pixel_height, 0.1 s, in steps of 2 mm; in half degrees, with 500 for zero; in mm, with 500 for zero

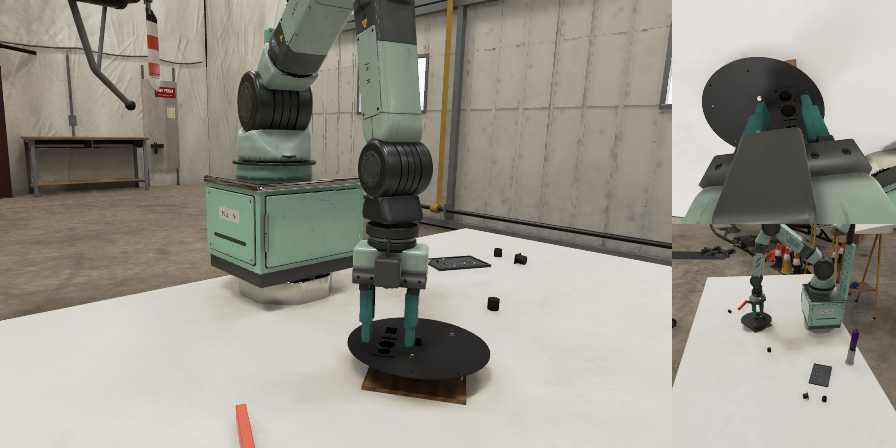R 76 269 624, 0 100 0, -97 0 23, 47. Camera 1091, 0 19 98, 100 -2 0

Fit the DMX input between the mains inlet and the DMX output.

R398315418500494501521
